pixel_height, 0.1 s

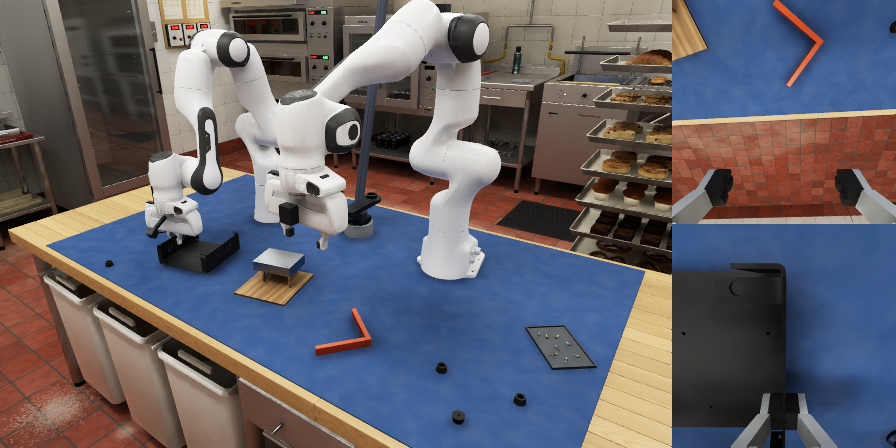R -537 667 1413, -1 100 1, -92 -1 39, 1. L -75 421 892, -1 100 -1, 75 1 -66, 80. Camera 717, -1 40 91, 100 3 0

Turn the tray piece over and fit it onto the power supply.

R174230084501502496499 L302226303498520503490
